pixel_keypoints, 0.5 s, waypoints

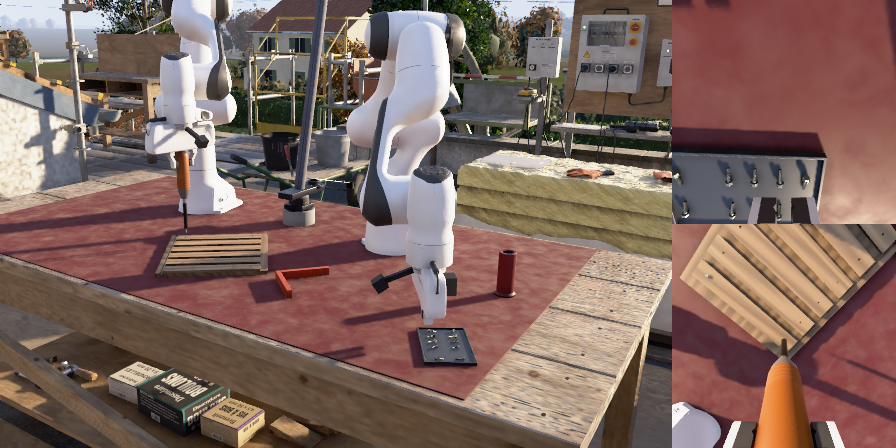R -415 -167 1819, 0 96 27, -68 20 -71, 35. L 176 176 1305, 0 96 28, -2 -28 96, 9. Camera 1341, 1 -96 -28

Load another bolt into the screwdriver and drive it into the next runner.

R344339500354405498340408502 L593554500589635502591647497
